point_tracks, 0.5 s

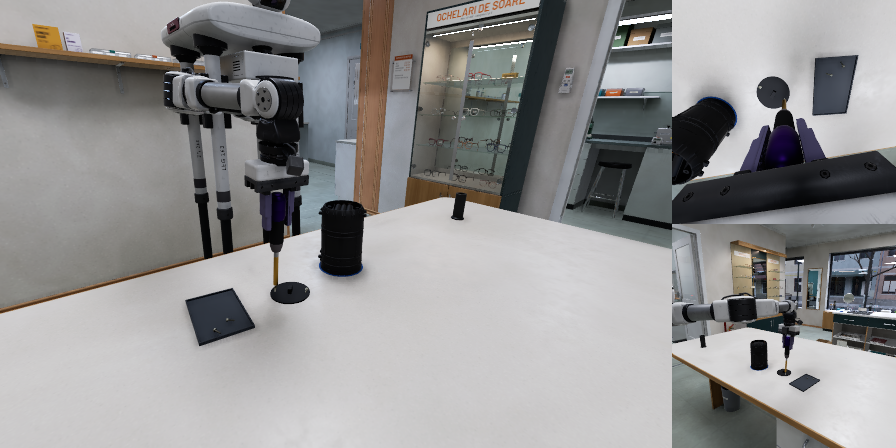R -116 -6 619, -9 91 40, -75 20 -63, 35. Base. Camera 377, 3 -94 -34
0: (277.1, 159.8, 0.570)
1: (287.8, 217.4, 0.636)
2: (263.6, 222.9, 0.601)
base: (0.000, 0.000, 0.000)

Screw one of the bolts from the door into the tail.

0: (277.1, 162.8, 0.572)
1: (280.4, 221.6, 0.627)
2: (271.5, 223.7, 0.614)
